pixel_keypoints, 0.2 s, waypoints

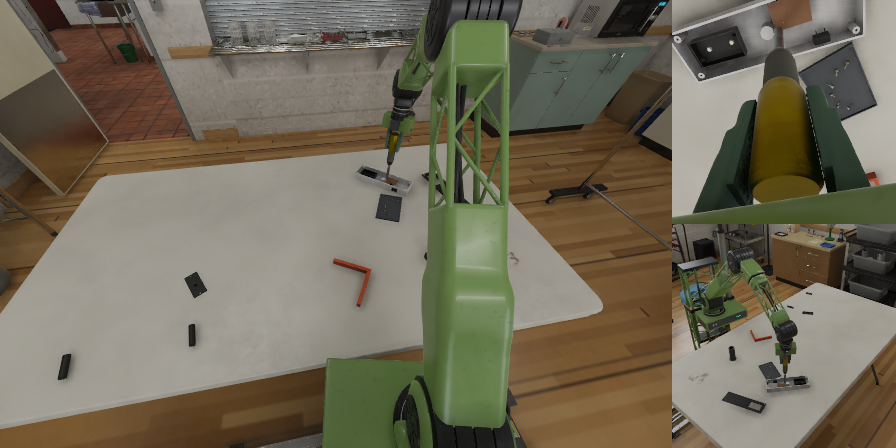R 228 -303 1038, -8 75 65, 84 40 -36, 34. Base. Head 2 48. Camera 747, 0 -67 -74

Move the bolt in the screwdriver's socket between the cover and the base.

R561345501552388495556390507 B500500500
